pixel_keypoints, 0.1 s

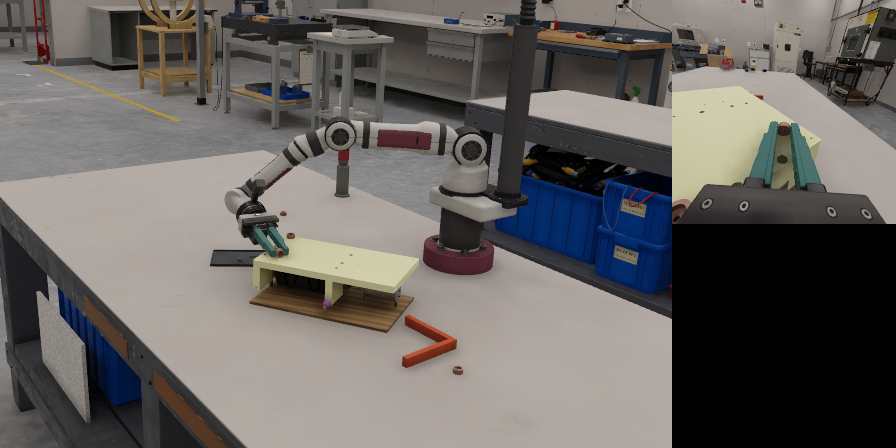R -122 56 1666, 43 46 -78, -90 11 -43, 18. Camera 699, 4 -95 -32

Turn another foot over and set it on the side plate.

R422499500453535502430539498
